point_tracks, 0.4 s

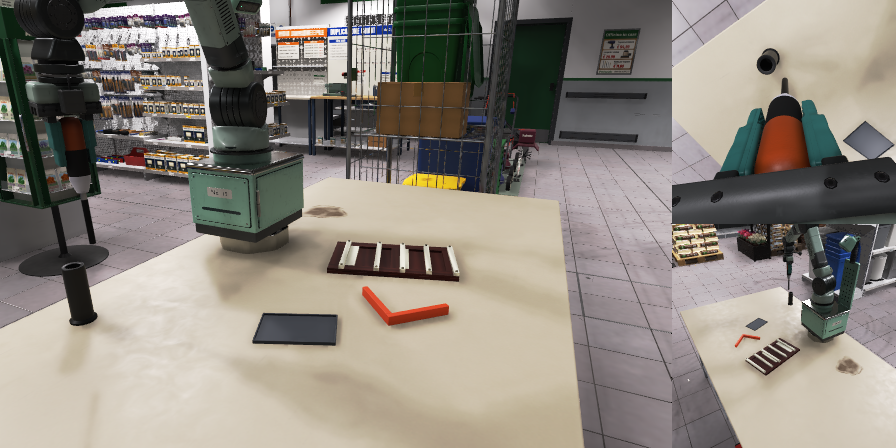R -451 -116 760, -3 93 36, 70 -24 68, 36. Camera 450, 0 -95 -32
0: (61.4, 83.3, 0.717)
1: (56.3, 158.0, 0.740)
2: (91.9, 153.8, 0.779)

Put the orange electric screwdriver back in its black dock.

0: (36.9, 97.7, 0.721)
1: (43.7, 170.1, 0.756)
2: (57.8, 168.3, 0.770)
